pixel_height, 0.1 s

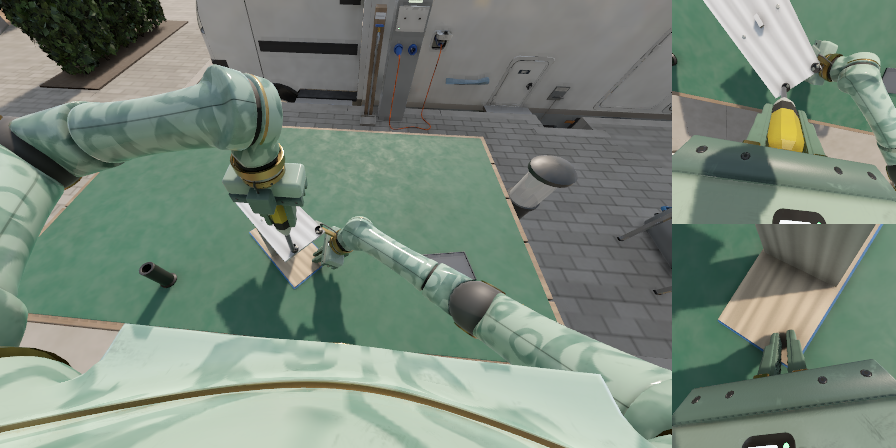R -61 657 303, -57 82 5, 9 -1 100, 9. L -103 348 239, 0 100 1, 100 0 -8, 33. Base. Head 5 57. Camera 679, 0 84 55, 100 0 0

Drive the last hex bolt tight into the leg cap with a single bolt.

R316257020500500500501 L280218329500500500467 B500500500
